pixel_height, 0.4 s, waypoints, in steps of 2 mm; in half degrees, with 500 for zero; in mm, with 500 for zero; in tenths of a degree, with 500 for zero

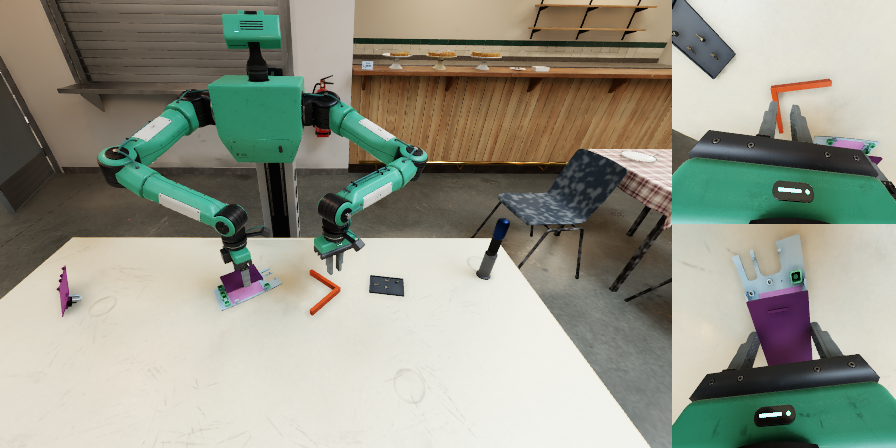R -288 680 707, -1 100 1, 57 1 -82, 75. L 3 627 684, 0 100 1, -85 0 -53, 20. Base. Camera 1510, 1 56 83, 100 -1 0

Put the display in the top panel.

R243281399499499499490 L333267441500500500500 B500500500
